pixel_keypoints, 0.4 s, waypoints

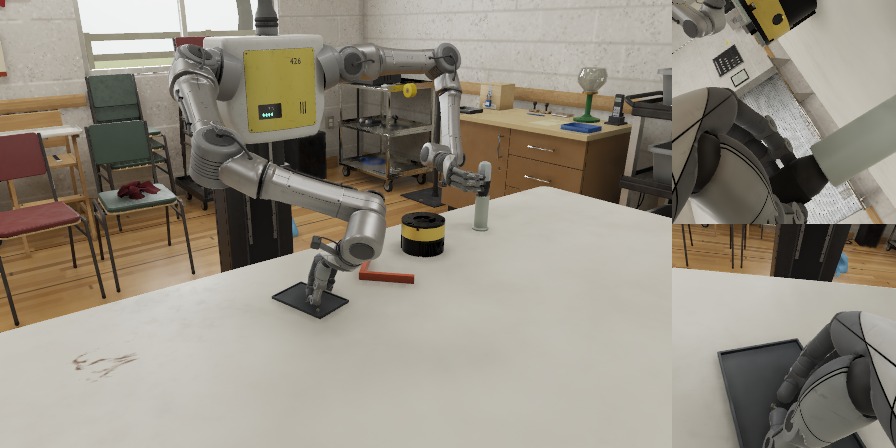R -56 165 1208, -38 89 25, -17 -34 92, 0, tips 18 39 122, 19 63 124, 7 47 80, -11 43 71. L 422 -116 1579, 82 27 -50, 57 -31 76, 27, tips 15 -28 134, 26 -71 135, 6 -71 135, -11 -70 132. Base. Camera 583, -2 -94 -35

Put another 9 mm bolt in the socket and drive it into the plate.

R494542501t500501500i500499500m500500500r500500500 L606425500646436497642441504t495471490i497517495m500510496r500505499 B500500500
